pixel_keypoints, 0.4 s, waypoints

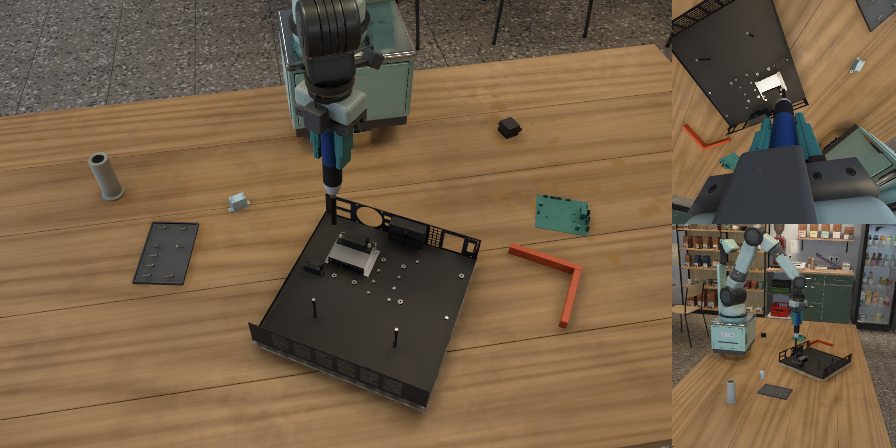R -6 -111 914, 2 64 77, -82 -43 38, 32. Camera 892, -2 -64 -76

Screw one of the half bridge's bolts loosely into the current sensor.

R539327492549423497524412489
